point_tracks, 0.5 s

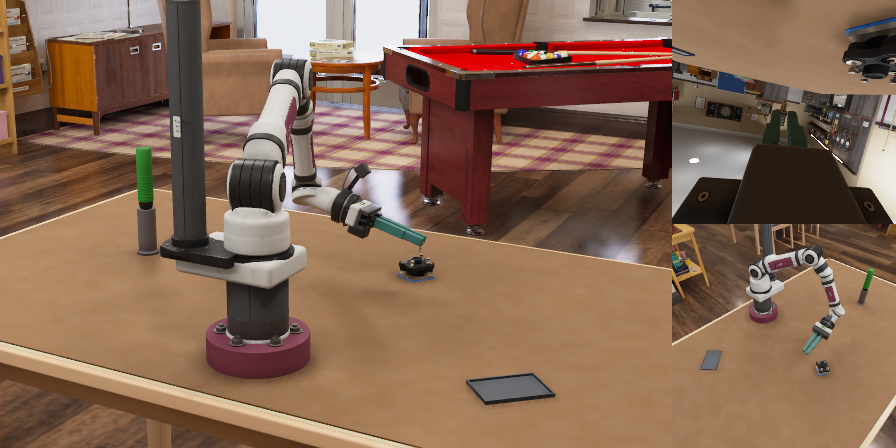R 157 29 2002, 88 39 -27, 35 -15 92, 8. Camera 701, 1 -96 -28
0: (361.4, 213.5, 2.035)
1: (415.1, 239.2, 1.989)
2: (419.2, 236.7, 2.015)

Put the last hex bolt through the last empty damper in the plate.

0: (343.7, 227.4, 2.116)
1: (400.2, 241.0, 2.080)
2: (402.5, 237.8, 2.098)
